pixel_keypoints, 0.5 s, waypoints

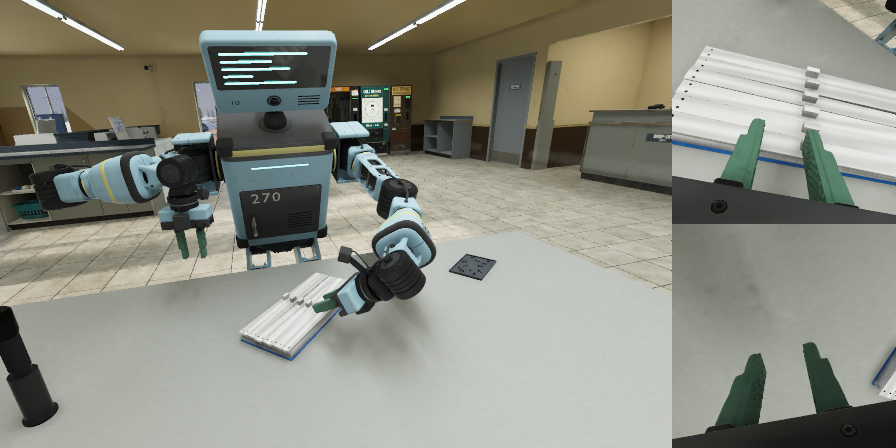R -358 73 830, 5 94 33, 100 -7 5, 34. L -27 176 733, -71 39 58, 50 -30 81, 34. Base. Camera 474, -4 -95 -32

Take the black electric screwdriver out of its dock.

R331478386334552403349558368 L528593500493607500481625500
